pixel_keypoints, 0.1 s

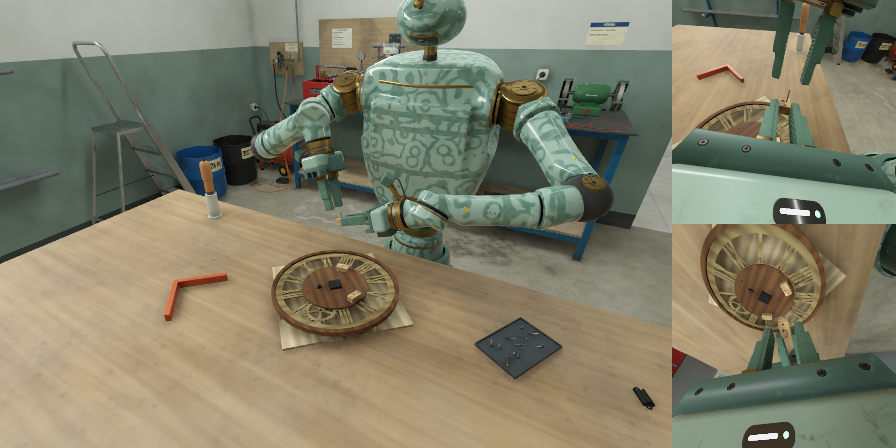R -6 -49 856, 23 96 16, 55 -26 79, 29. L 30 -10 843, -81 8 58, 55 -26 79, 15. Base. Camera 578, -1 -87 -49

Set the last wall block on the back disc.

R486399501491475500502468500 L556485500513491493510494507
